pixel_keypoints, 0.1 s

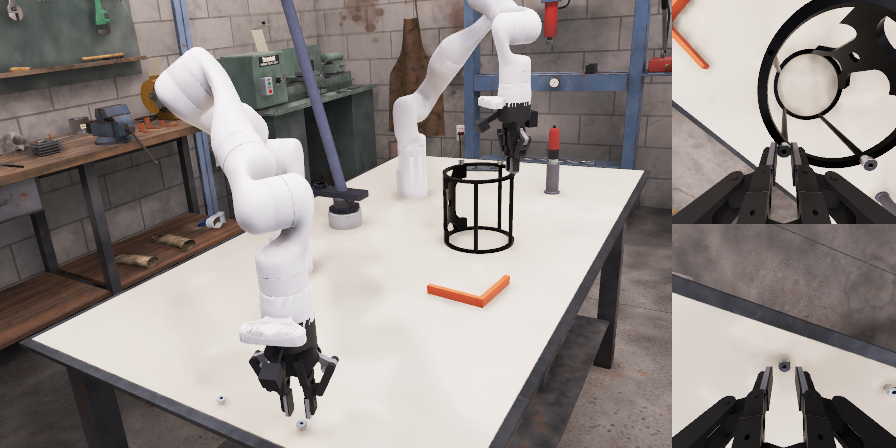R -56 263 863, 8 94 34, -96 -1 27, 26. L 430 -151 1408, 8 94 34, -20 -32 93, 15. Camera 588, -8 -94 -34

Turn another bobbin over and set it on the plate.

L676335501670406504679411498
